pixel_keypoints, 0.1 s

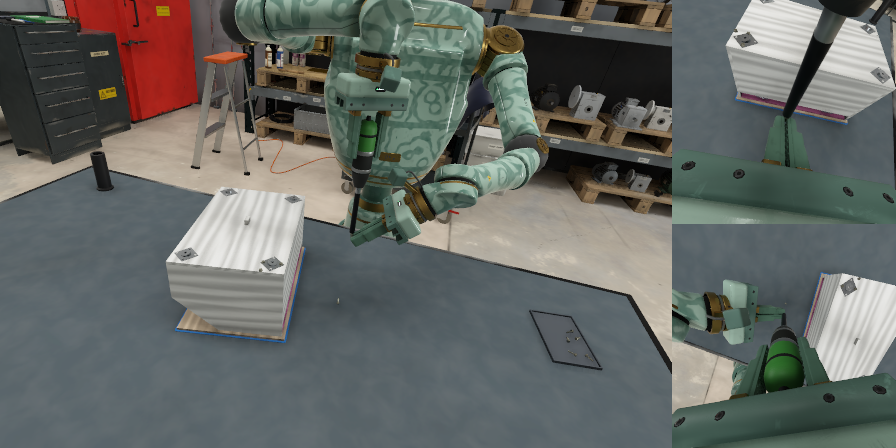R 49 -129 649, -10 86 51, -92 10 -37, 34. L 43 28 742, -83 46 31, 4 -50 86, 2. Base. Camera 574, 10 -86 -51

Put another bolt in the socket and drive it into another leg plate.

R538283503538390500516391505 L574477500521516497521523504
